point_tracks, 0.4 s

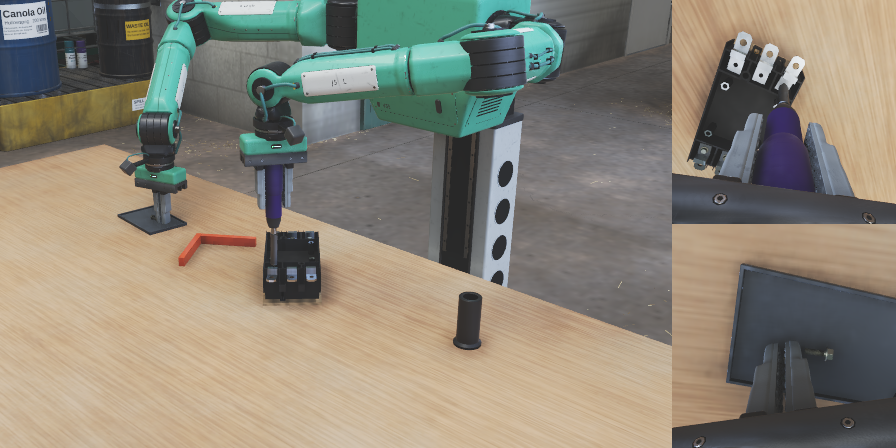R -393 -14 1943, -1 93 37, -90 -17 40, 4. L -111 -42 1523, -2 93 35, -96 9 -28, 35. Camera 1479, 1 -93 -37
0: (158.8, 166.4, 1.899)
1: (166.7, 217.6, 1.938)
2: (158.1, 215.9, 1.948)
10: (272.2, 134.3, 1.480)
11: (257.9, 200.9, 1.515)
12: (287.8, 198.4, 1.531)

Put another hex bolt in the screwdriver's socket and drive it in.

0: (158.4, 161.1, 1.895)
1: (165.6, 212.4, 1.935)
2: (158.3, 210.9, 1.943)
10: (269.6, 133.8, 1.479)
11: (265.2, 199.6, 1.520)
12: (276.4, 198.5, 1.525)
